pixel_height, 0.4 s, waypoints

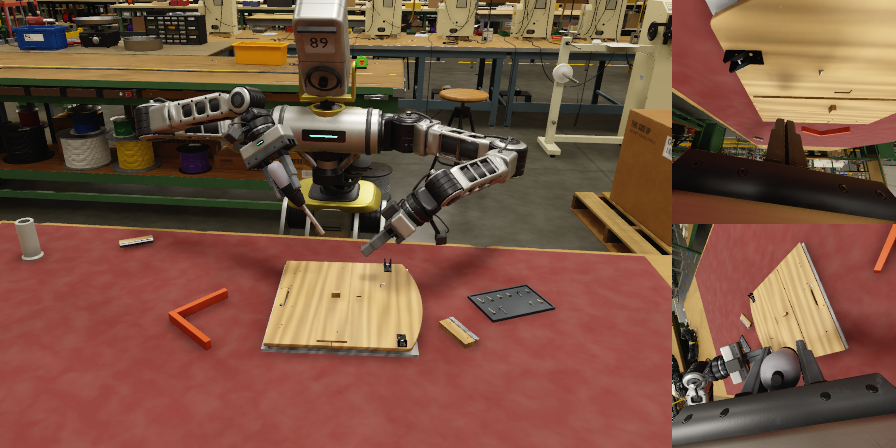R -100 412 1065, 43 77 -48, -80 57 19, 33. L 71 540 1038, -71 70 6, -21 -14 -97, 2. Base. Camera 628, 0 42 91, 100 0 0

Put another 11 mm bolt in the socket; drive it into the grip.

R286187217500500500490 L335243090515488517498 B500500500
